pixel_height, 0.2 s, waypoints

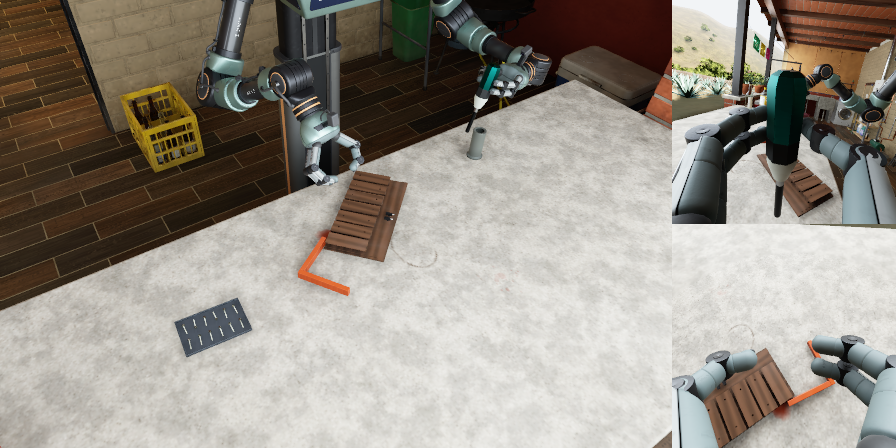R 17 705 853, 48 71 -52, -73 0 -68, 47, tips 0 -32 130, 12 32 131, -12 32 131. L 384 660 1170, -73 -19 -66, -65 -11 75, 28, tips 0 23 145, 12 -21 146, -12 -22 146. Base. Camera 964, 0 70 71, 100 0 0

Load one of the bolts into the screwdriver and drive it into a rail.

R343176259t500499500i500500500m500500500 L483094300498499511485t500472488i500523491m500521492 B500500500
